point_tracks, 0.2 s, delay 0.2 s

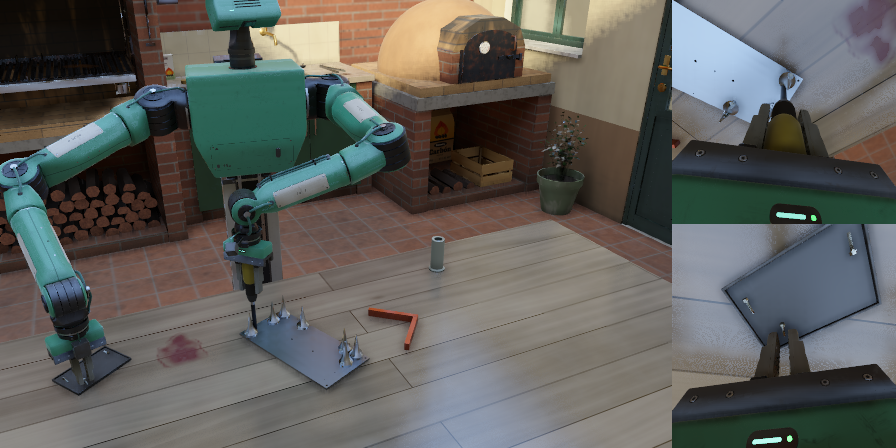R -566 343 1323, 2 91 42, 76 -29 59, 12. L -208 153 1438, 1 92 39, -92 -14 38, 34. Base. Camera 1637, -2 -91 -42
0: (72.7, 331.0, 1.273)
1: (76.7, 378.5, 1.314)
2: (90.9, 372.3, 1.332)
10: (246.3, 240.7, 1.391)
11: (240.5, 283.3, 1.448)
12: (259.5, 287.4, 1.428)
base: (0.000, 0.000, 0.000)

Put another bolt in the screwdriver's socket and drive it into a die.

0: (72.9, 331.1, 1.273)
1: (76.9, 378.6, 1.314)
2: (91.0, 372.4, 1.332)
10: (246.9, 242.2, 1.393)
11: (246.7, 285.9, 1.444)
12: (253.9, 287.4, 1.436)
